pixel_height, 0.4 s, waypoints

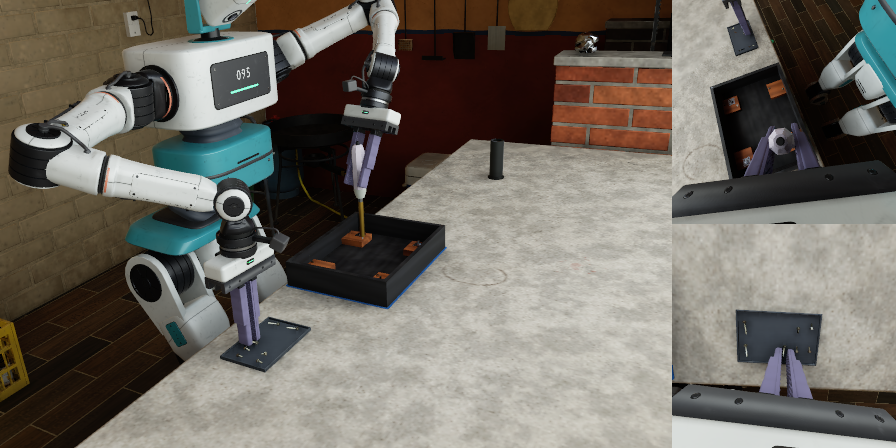R -190 618 1016, 0 100 0, -57 0 -82, 10. L 20 467 1403, -28 90 -32, -74 1 67, 28. Base. Camera 637, -2 38 93, 100 5 0

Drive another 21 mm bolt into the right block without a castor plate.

R248335017500500499503 L355182166500500501472 B500500500
